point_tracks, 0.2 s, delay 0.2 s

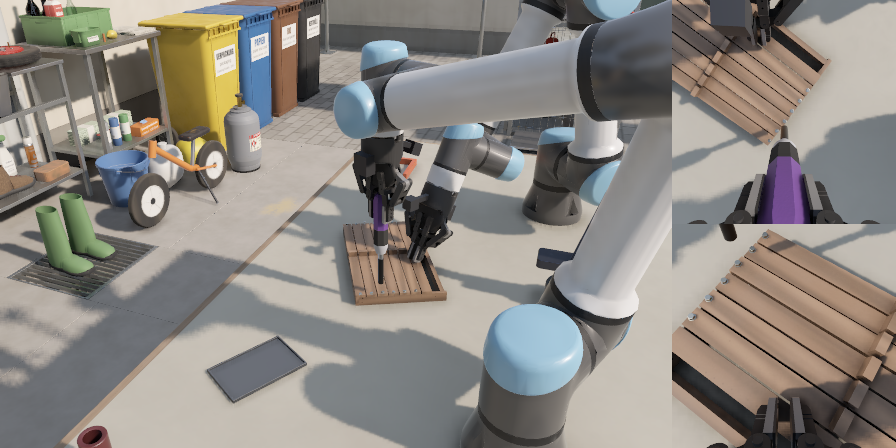R 180 57 1254, -33 92 19, -62 -37 70, 9. L 84 -30 1059, 2 88 47, 65 35 -67, 27. Camera 1454, -2 -88 -47
0: (436.3, 198.3, 1.231)
1: (421.1, 251.5, 1.244)
2: (411.7, 246.3, 1.264)
10: (380.9, 146.0, 1.002)
11: (388.8, 211.0, 1.043)
12: (371.0, 202.7, 1.075)

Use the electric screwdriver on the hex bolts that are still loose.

0: (436.0, 201.6, 1.234)
1: (421.0, 254.6, 1.247)
2: (411.4, 249.3, 1.268)
10: (380.9, 144.8, 1.001)
11: (386.9, 208.9, 1.045)
12: (372.8, 202.4, 1.070)
